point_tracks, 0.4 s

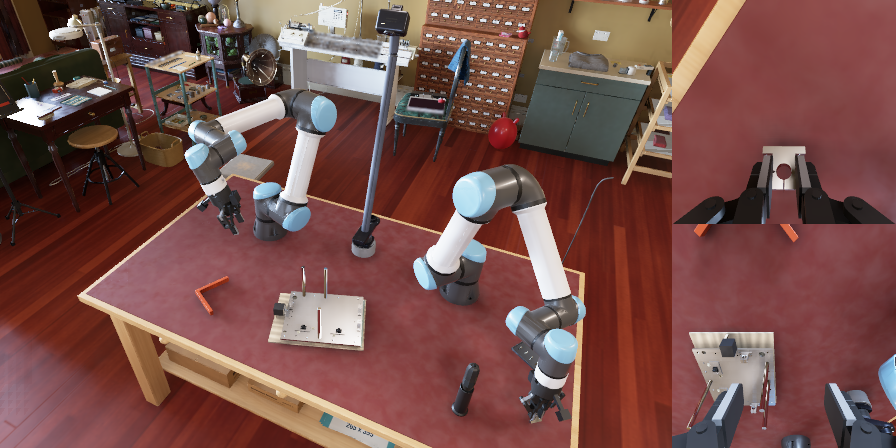R -340 -1 1550, 32 77 56, 9 -61 79, 62. L 575 536 1291, 2 84 55, -98 14 -17, 17. Camera 1252, 2 -79 -61
0: (219.7, 194.6, 1.483)
1: (232.6, 230.0, 1.518)
2: (238.9, 215.5, 1.582)
10: (545.8, 383.3, 1.226)
11: (530.1, 411.7, 1.288)
12: (541.7, 409.0, 1.295)

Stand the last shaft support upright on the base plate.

0: (219.6, 194.6, 1.484)
1: (232.6, 230.1, 1.518)
2: (238.9, 215.5, 1.582)
10: (559.0, 415.5, 1.169)
11: (533.1, 414.4, 1.280)
12: (543.0, 413.7, 1.281)
